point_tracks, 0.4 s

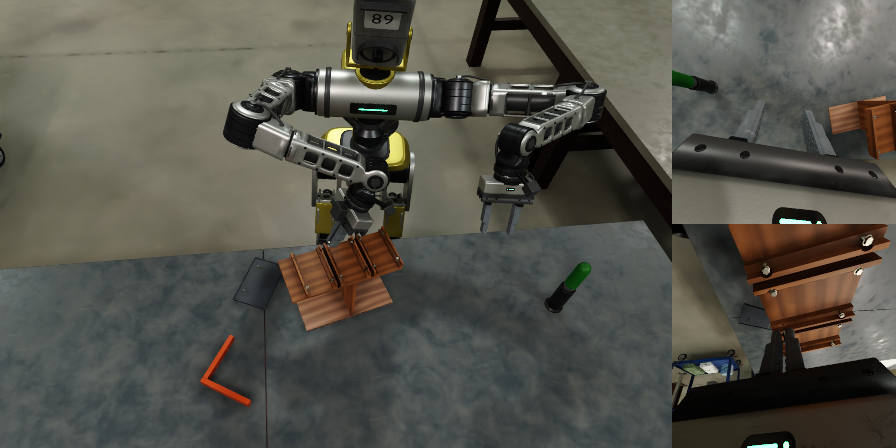R -6 40 1105, -43 70 56, 38 71 -60, 6. L 370 10 1050, -4 89 45, -100 -5 0, 50. Base. Camera 1880, 3 -62 -78
0: (355.2, 203.1, 1.038)
1: (330.4, 235.5, 1.113)
2: (334.4, 243.3, 1.097)
10: (507.3, 178.5, 0.996)
11: (481.1, 226.8, 1.050)
12: (511.5, 228.2, 1.050)
base: (0.000, 0.000, 0.000)

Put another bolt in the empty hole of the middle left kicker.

0: (355.0, 205.8, 1.045)
1: (330.8, 238.7, 1.118)
2: (333.9, 244.7, 1.106)
10: (507.2, 178.4, 0.996)
11: (481.0, 226.6, 1.050)
12: (511.4, 228.1, 1.050)
